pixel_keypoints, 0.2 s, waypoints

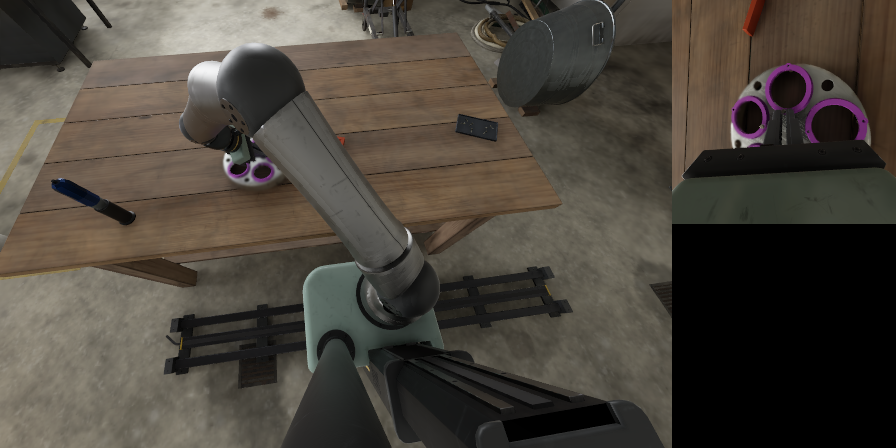R -242 -232 737, 37 -2 93, 27 96 -9, 6. Base. Camera 632, 0 -40 -91

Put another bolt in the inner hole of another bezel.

R398377506426391504427398506 B500499500
